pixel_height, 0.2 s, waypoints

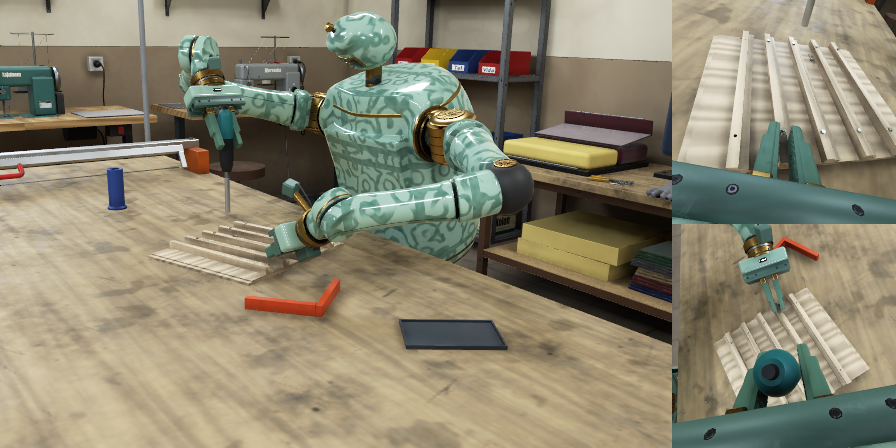R -213 214 1391, 35 80 -49, -81 0 -58, 29. L -108 401 1266, -56 51 65, 76 0 65, 11. Base. Camera 439, 0 26 96, 100 -2 0

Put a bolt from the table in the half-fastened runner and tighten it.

R227140227501500500472 L276249039500500500500 B500501500
